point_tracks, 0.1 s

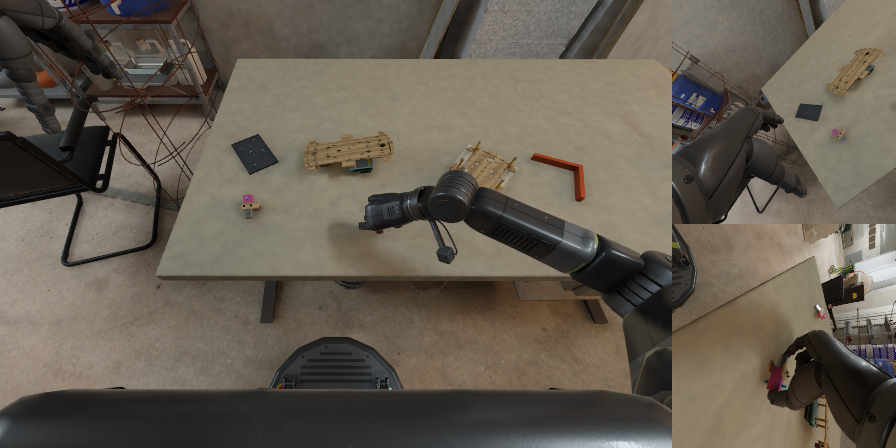R 104 -3 651, 1 7 100, -99 15 0, 37, tips 15 12 125, 15 84 125, 7 45 63, -10 43 56, -22 41 51. L -327 -168 340, 0 52 85, -18 84 -52, 96, tips 15 12 123, 21 -106 124, 4 -106 125, -13 -107 122, -28 -104 102. Base. Head 0 55. Camera 587, 0 -53 -85
0: (385.8, 217.0, 0.531)
1: (388.5, 219.9, 0.651)
2: (365.6, 223.3, 0.651)
3: (0.015, 0.012, 0.125)
4: (0.015, 0.084, 0.125)
5: (0.007, 0.045, 0.063)
6: (-0.010, 0.043, 0.056)
7: (-0.022, 0.041, 0.051)
10: (-27.0, -32.2, 0.238)
11: (48.4, 122.0, 0.310)
12: (109.3, 69.2, 0.370)
13: (0.015, 0.012, 0.123)
14: (0.021, -0.106, 0.124)
15: (0.004, -0.106, 0.125)
16: (-0.013, -0.107, 0.122)
17: (-0.028, -0.104, 0.102)
base: (0.000, 0.000, 0.000)
head: (0.001, 0.959)

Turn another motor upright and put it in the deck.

0: (384.6, 203.1, 0.533)
1: (385.6, 219.7, 0.648)
2: (368.6, 220.9, 0.648)
3: (0.016, 0.030, 0.122)
4: (0.016, 0.067, 0.124)
6: (-0.010, 0.044, 0.056)
7: (-0.021, 0.041, 0.051)
10: (-27.1, -32.2, 0.237)
11: (48.4, 122.0, 0.310)
12: (109.4, 69.2, 0.370)
